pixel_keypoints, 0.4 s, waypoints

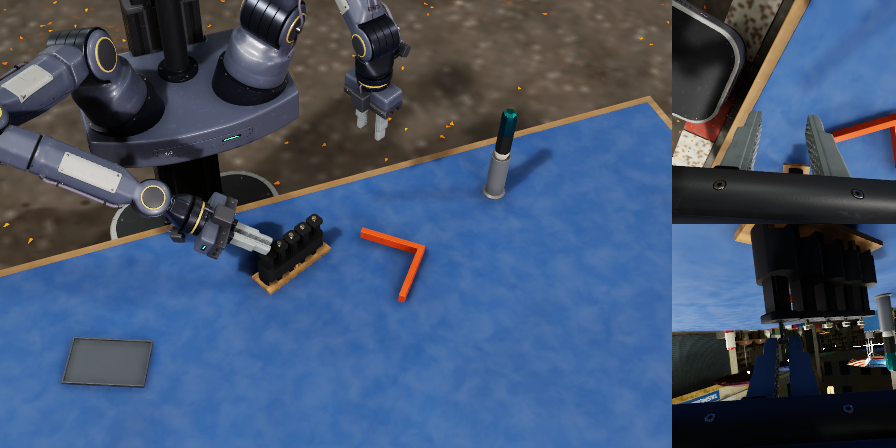R -134 38 1726, 89 37 28, 15 -79 60, 8. L 69 -192 1841, -1 63 77, 70 55 -44, 38. Base. Camera 1469, 1 -64 -77

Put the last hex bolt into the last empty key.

R369495502427537503429524500 L536286500544365500523343500 B500500500
